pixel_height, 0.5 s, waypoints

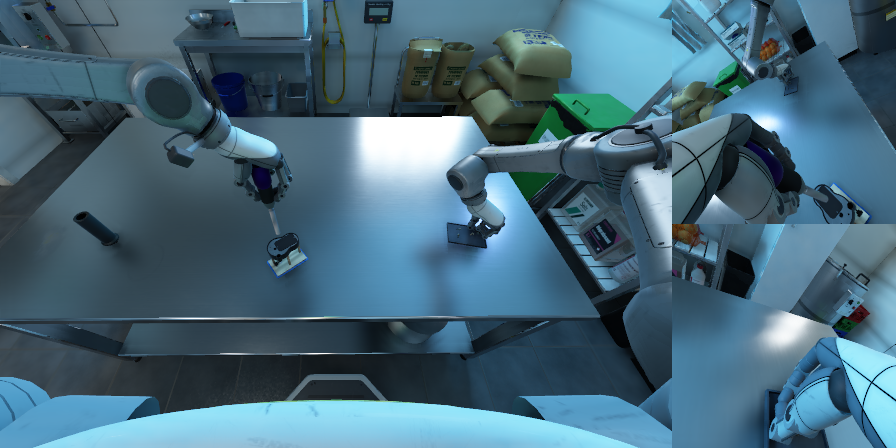R 455 646 466, 5 100 3, 81 -3 -58, 0, tips 19 45 121, 20 57 122, 7 48 68, -11 47 60. L -146 373 366, -10 100 -2, -94 -10 -34, 20, tips 16 -34 132, 27 -71 134, 7 -70 133, -12 -46 60. Base. Head 0 52. Camera 651, 0 79 61, 100 0 0

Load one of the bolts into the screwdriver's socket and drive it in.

R461233036488520524500t500506498i501496498m500500500r500499500 L326176313468499485486t492472488i497516494m499511495r500500500 B500500500
